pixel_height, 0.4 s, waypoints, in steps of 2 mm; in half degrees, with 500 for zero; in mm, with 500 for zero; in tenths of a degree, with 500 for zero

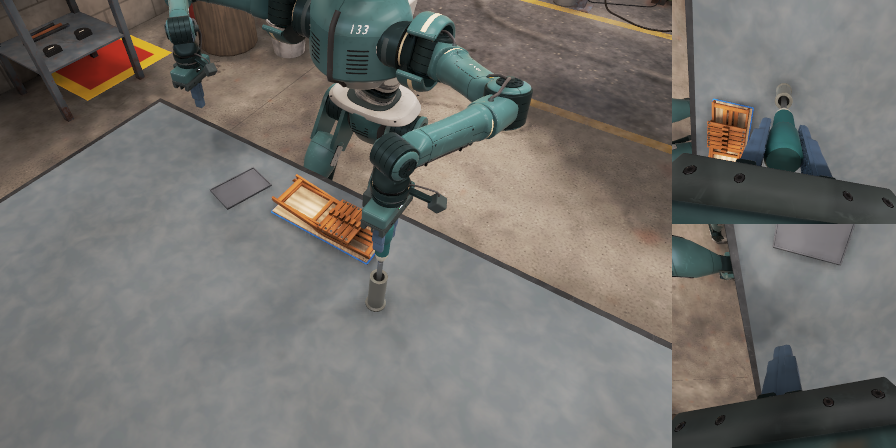R -379 763 1095, 0 100 0, -41 0 -91, 0. L 94 699 559, 0 100 1, -56 1 -83, 34. Base. Camera 1704, 0 76 65, 100 0 0

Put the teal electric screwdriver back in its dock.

R199101471500500500501 L381252478500500500466 B500500500
